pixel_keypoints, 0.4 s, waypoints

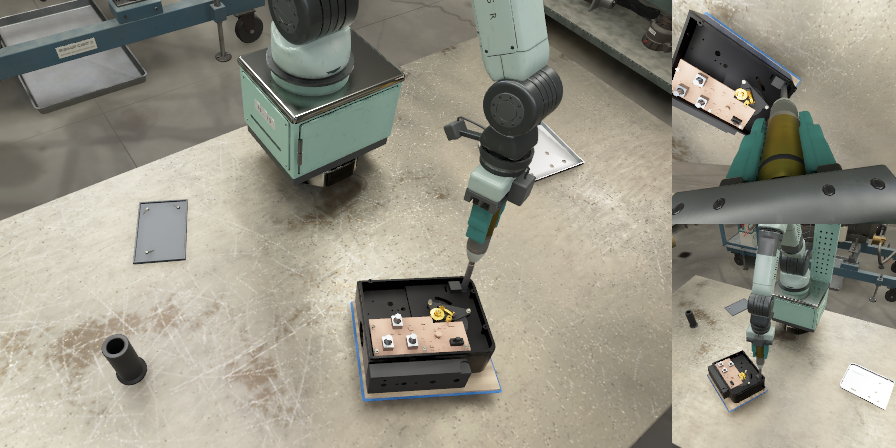R 228 2 777, -1 70 71, 64 -54 54, 33. Camera 829, 8 -60 -80

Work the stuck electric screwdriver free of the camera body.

R666403498639509496652488491
